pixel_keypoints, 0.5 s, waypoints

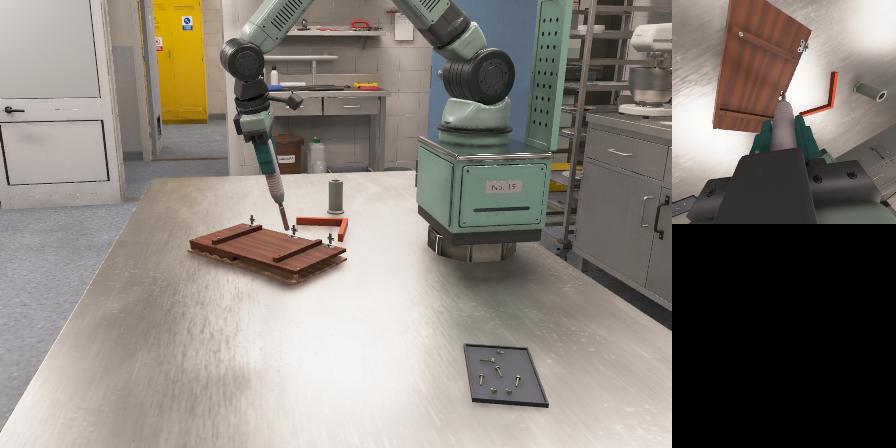R -140 -128 1244, 18 83 53, 5 -54 84, 32. Camera 443, 0 -96 -29

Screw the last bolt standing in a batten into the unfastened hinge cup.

R384308510389397504392393484
